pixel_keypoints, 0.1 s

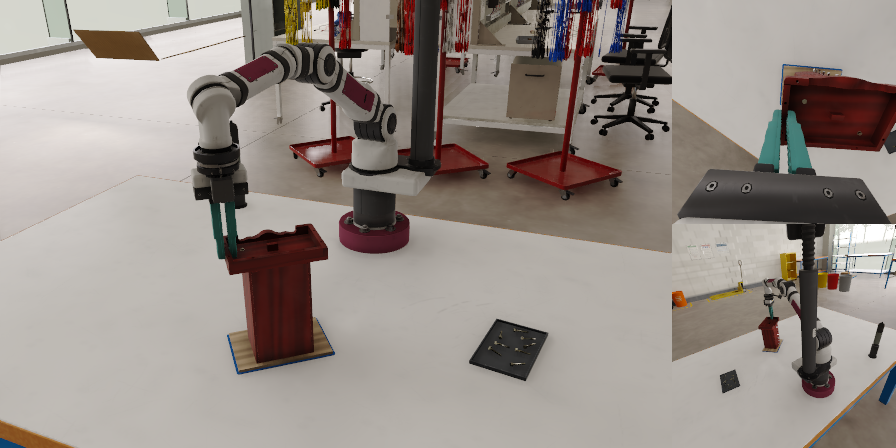R -176 42 997, 2 91 41, 96 -14 26, 7. Camera 649, -2 -91 -41

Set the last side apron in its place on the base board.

R385435501378542499404536503
